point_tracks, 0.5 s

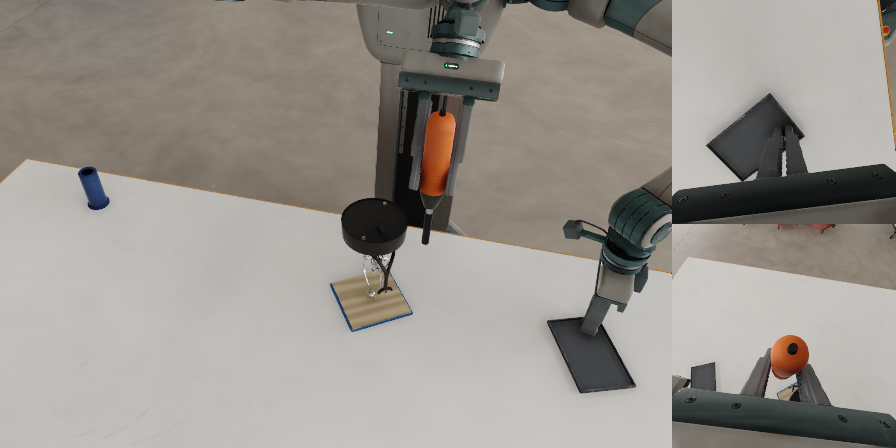R 130 -55 785, -14 98 15, -97 -17 19, 36. L 457 180 1048, 0 73 68, 40 -63 67, 6. Base. Camera 1626, -1 -73 -68
0: (446.8, 92.2, 0.767)
1: (452.6, 185.7, 0.780)
2: (410.8, 179.1, 0.791)
10: (610.5, 278.9, 0.966)
11: (590.0, 317.9, 1.057)
12: (588.4, 328.8, 1.039)
base: (0.000, 0.000, 0.000)

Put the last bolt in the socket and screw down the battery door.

0: (446.9, 91.3, 0.767)
1: (449.0, 184.3, 0.780)
2: (414.6, 178.9, 0.789)
10: (609.0, 276.2, 0.961)
11: (588.5, 316.6, 1.051)
12: (587.1, 326.2, 1.035)
